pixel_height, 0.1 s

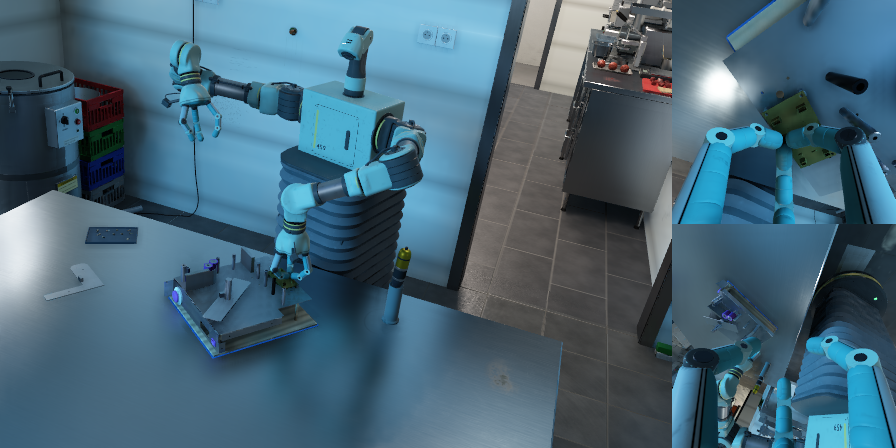R -319 690 1833, 29 88 -36, 64 10 76, 59, tips 0 -38 146, 32 19 146, -33 19 146. L -17 947 1505, 1 100 1, -82 1 -57, 5, tips 0 11 132, 9 -6 132, -9 -5 132. Base. Camera 1025, 5 46 89, 99 -11 0

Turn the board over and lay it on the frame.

R201134335500500500501t500500500i500500500m499500500 L289276077500500500495t500498499i498501498m502502498 B500500500
